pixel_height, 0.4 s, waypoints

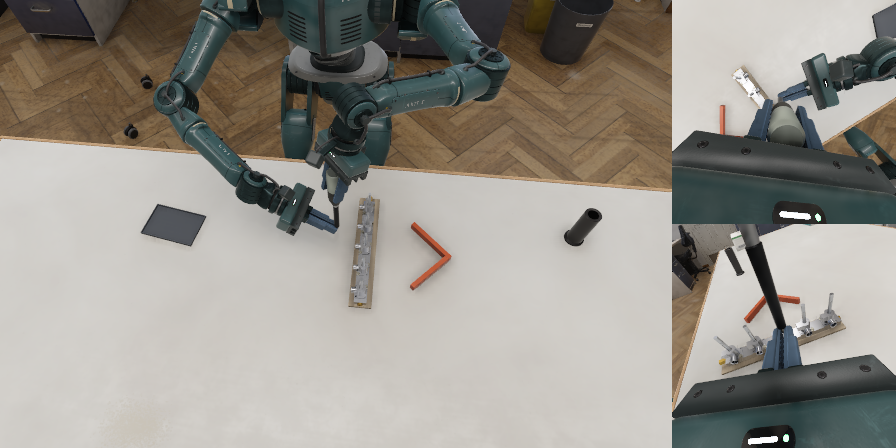R -36 914 545, 88 38 -29, -32 0 -95, 3. L -30 757 538, -21 97 -15, -57 0 82, 32. Base. Camera 1035, -3 86 52, 100 3 0

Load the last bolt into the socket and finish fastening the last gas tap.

R332226120500500500514 L332189279500500500468
